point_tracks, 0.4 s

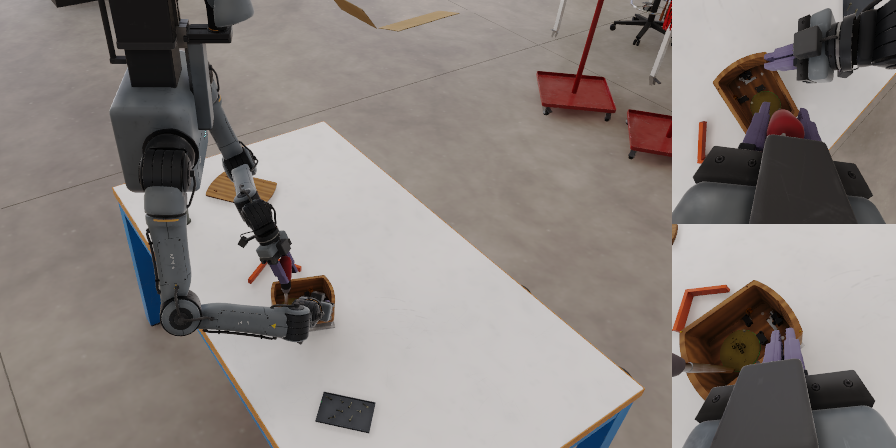R -37 240 1906, 23 1 97, 95 21 -22, 8. L -139 144 1845, 37 82 43, -45 57 -69, 39. Base. Camera 2277, 3 -77 -64
0: (312.0, 308.6, 1.790)
1: (318.1, 302.5, 1.910)
2: (327.0, 304.8, 1.903)
10: (269.4, 239.4, 1.793)
11: (281.4, 279.7, 1.825)
12: (291.8, 266.9, 1.866)
base: (0.000, 0.000, 0.000)

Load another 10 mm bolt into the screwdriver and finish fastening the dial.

0: (311.6, 309.1, 1.791)
1: (317.6, 303.3, 1.911)
2: (326.7, 305.7, 1.905)
10: (269.0, 238.3, 1.793)
11: (284.5, 274.3, 1.839)
12: (288.0, 270.0, 1.852)
